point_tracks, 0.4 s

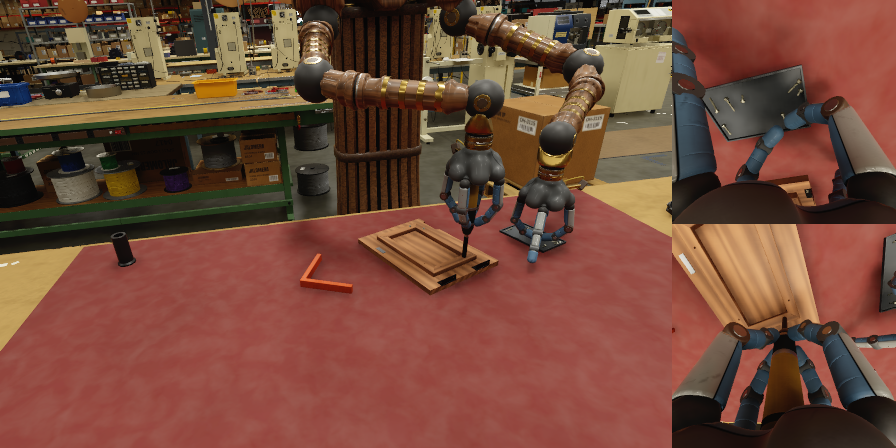R 323 -14 1001, 3 89 46, 81 24 -53, 24, tips 0 -22 178, 24 -3 178, 4 21 177, -19 3 178. L 558 41 1134, 5 89 45, 87 19 -46, 9, tips 0 14 163, 143 0 160, 0 -14 163, -146 0 157. Base. Camera 589, -5 -89 -44
0: (473.5, 170.9, 0.946)
1: (458.6, 215.2, 1.013)
2: (476.4, 219.5, 0.989)
3: (0.000, -0.022, 0.178)
4: (0.024, -0.003, 0.178)
5: (0.004, 0.021, 0.177)
6: (-0.019, 0.003, 0.178)
10: (544.7, 197.9, 1.080)
11: (542.6, 238.9, 1.127)
12: (531.3, 236.8, 1.140)
13: (0.000, 0.014, 0.163)
14: (0.143, 0.000, 0.160)
15: (0.000, -0.014, 0.163)
16: (-0.146, 0.000, 0.157)
base: (0.000, 0.000, 0.000)

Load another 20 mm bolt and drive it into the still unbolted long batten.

0: (473.1, 173.8, 0.950)
1: (461.4, 218.6, 1.012)
2: (473.0, 221.4, 0.997)
3: (0.000, 0.004, 0.161)
4: (-0.014, 0.002, 0.152)
5: (-0.003, -0.015, 0.152)
6: (0.017, -0.002, 0.152)
10: (543.7, 204.0, 1.088)
11: (541.7, 244.5, 1.135)
12: (530.4, 242.3, 1.148)
14: (0.147, 0.000, 0.157)
16: (-0.146, 0.000, 0.158)
